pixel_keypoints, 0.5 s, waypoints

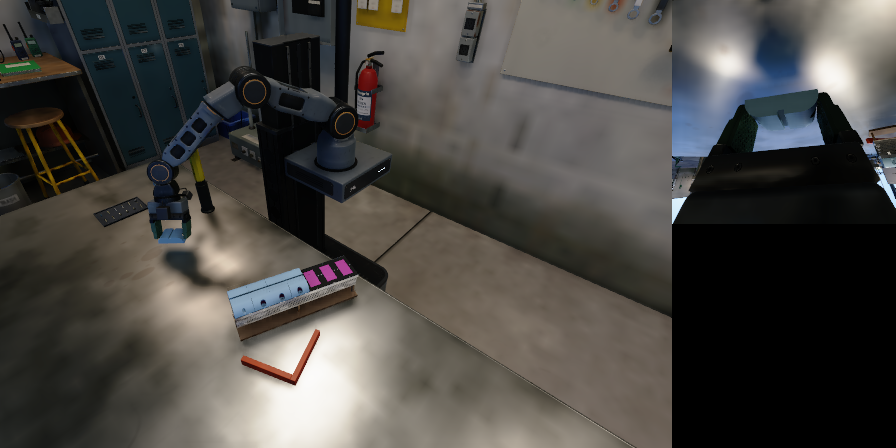R -491 28 1029, -1 95 32, 100 0 4, 75. Base. Camera 1476, 2 -79 -62

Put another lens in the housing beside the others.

R382451398369509418393520391 B500500500
